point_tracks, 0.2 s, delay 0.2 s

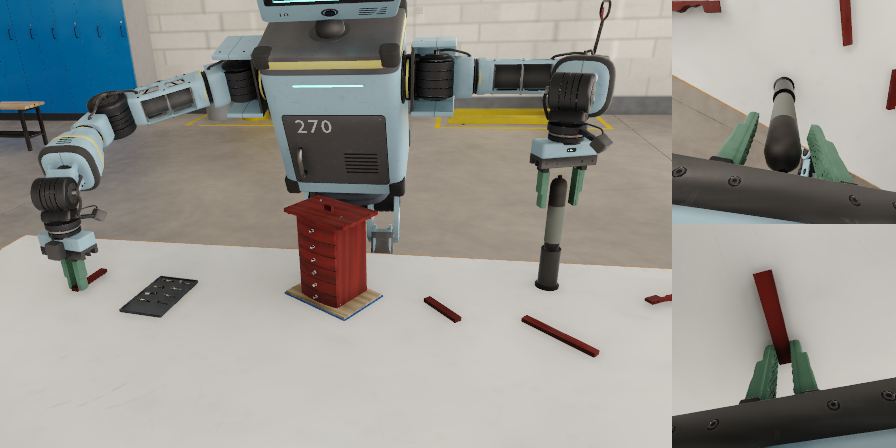R -566 130 1200, 4 92 39, 94 10 -33, 16. L 434 -47 1071, 3 92 39, -99 9 -12, 56. Base. Camera 575, -4 -92 -38
0: (64.5, 232.2, 1.154)
1: (70.6, 281.2, 1.206)
2: (83.4, 283.3, 1.194)
10: (564.6, 138.7, 1.024)
11: (538.3, 200.4, 1.066)
12: (574.6, 197.3, 1.076)
base: (0.000, 0.000, 0.000)

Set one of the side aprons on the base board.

0: (65.5, 213.8, 1.139)
1: (76.4, 265.0, 1.187)
2: (83.6, 265.8, 1.180)
10: (569.3, 109.9, 1.004)
11: (542.3, 173.9, 1.046)
12: (579.2, 171.0, 1.055)
